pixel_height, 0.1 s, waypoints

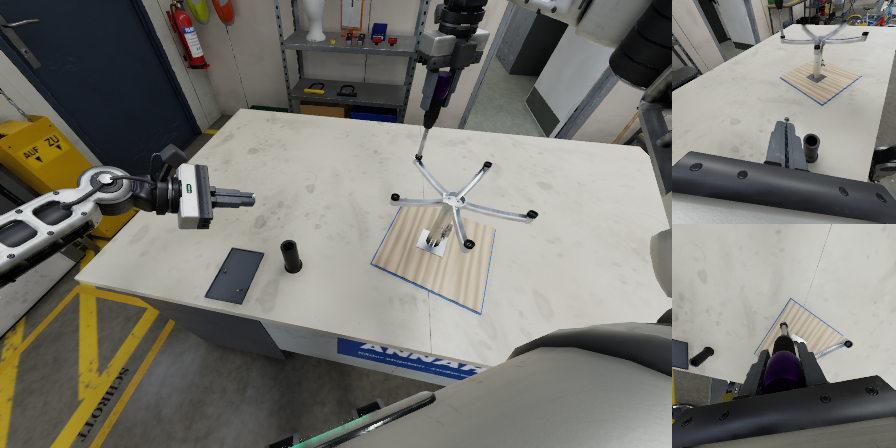R 213 230 536, 0 100 0, 95 0 31, 37. L -181 349 358, 79 47 40, 27 31 -91, 2. Base. Head -18 50. Camera 571, 0 77 64, 100 0 0

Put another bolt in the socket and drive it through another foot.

R434101340500499500490 L250191238495493484498 B500500500 E503500
